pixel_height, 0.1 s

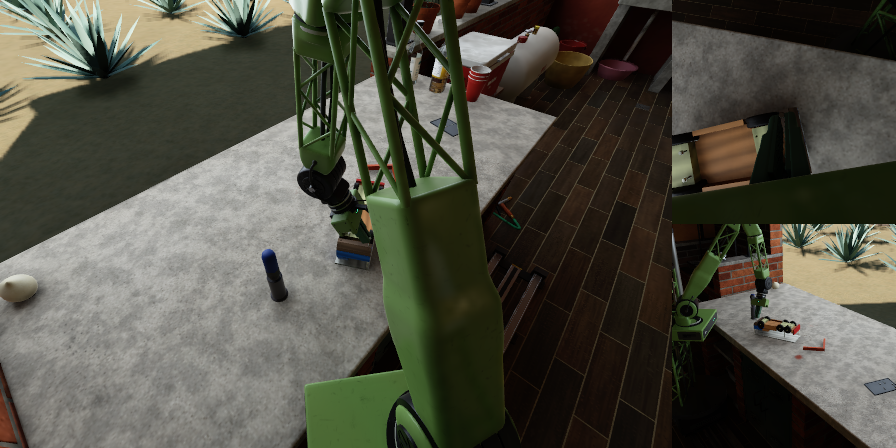R 86 628 503, 49 87 -11, -24 1 -97, 6. Base. Head -8 48. Camera 740, 0 74 67, 100 0 0

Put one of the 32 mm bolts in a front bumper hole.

R367240111500500500494 E500500
